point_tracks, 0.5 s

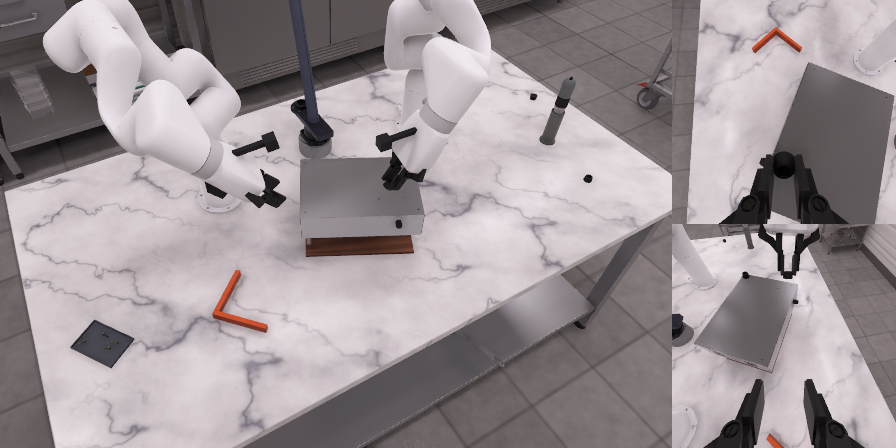R -132 -68 1046, 63 31 71, 33 72 -61, 40. L 129 -103 1131, -46 67 58, -40 -74 55, 20. Camera 1049, 0 -66 -75
0: (222.0, 165.9, 0.961)
1: (265.2, 179.1, 1.064)
2: (272.9, 199.4, 1.028)
10: (425.7, 132.6, 1.062)
11: (390.4, 169.1, 1.142)
12: (398.9, 181.8, 1.120)

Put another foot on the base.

0: (224.8, 161.7, 0.955)
1: (262.5, 181.4, 1.063)
2: (270.0, 201.4, 1.026)
10: (428.1, 144.0, 1.076)
11: (410.8, 183.4, 1.168)
12: (415.1, 189.5, 1.156)
